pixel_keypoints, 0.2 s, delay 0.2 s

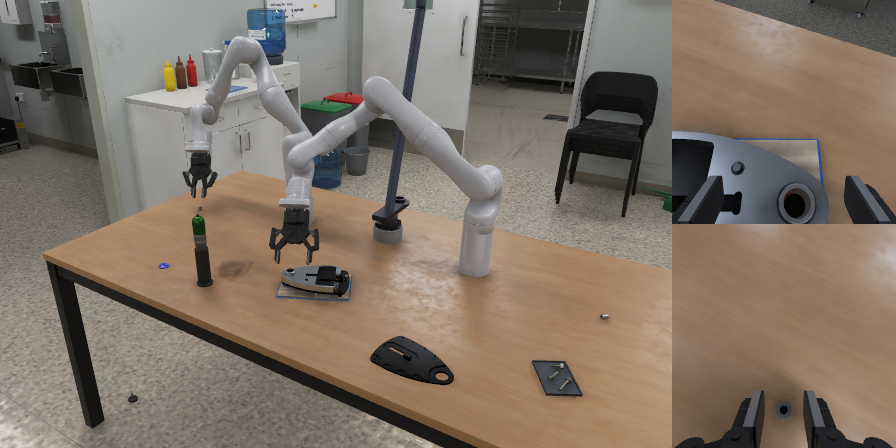R -521 -123 2122, -3 98 -18, -100 -2 4, 28. L -123 101 1604, -5 94 -33, -100 -3 7, 80. Camera 844, 0 -91 -42

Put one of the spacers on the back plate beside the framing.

R365405500 L462493497448552496469553498
